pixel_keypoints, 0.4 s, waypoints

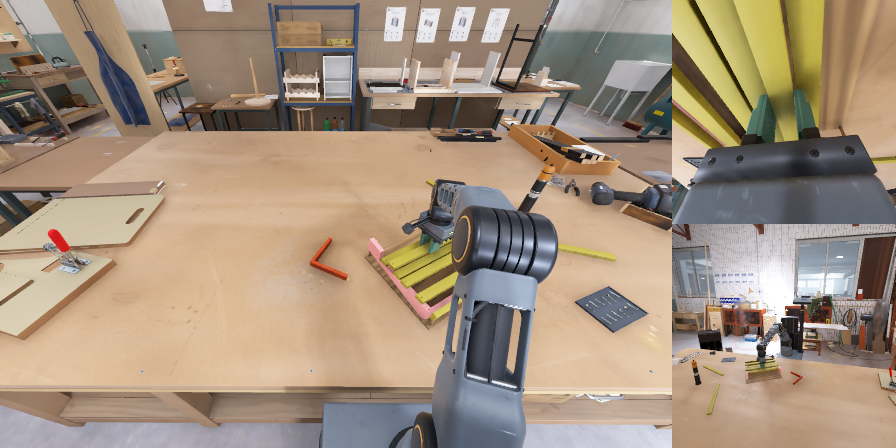R 294 64 760, 0 76 65, -50 -56 66, 26. Base. Camera 1382, 0 -76 -65

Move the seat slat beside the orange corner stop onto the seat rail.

R602487508594535519589528496 B500500500
